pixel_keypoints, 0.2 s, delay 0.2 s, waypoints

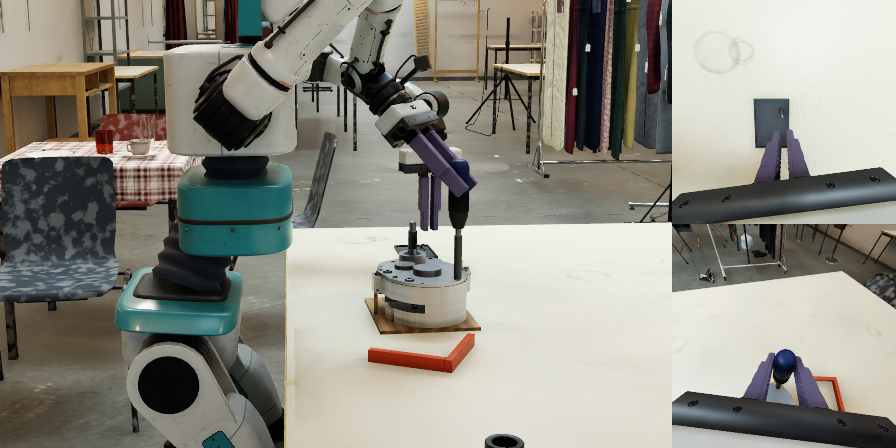R 209 -64 1603, 63 75 -18, -46 19 -87, 34. L 203 1 2133, 0 98 21, 97 -6 24, 11. Base. Camera 519, -1 -98 -21

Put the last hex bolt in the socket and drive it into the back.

R578346498630424495620430501 L592418500597499499587500500 B500500500
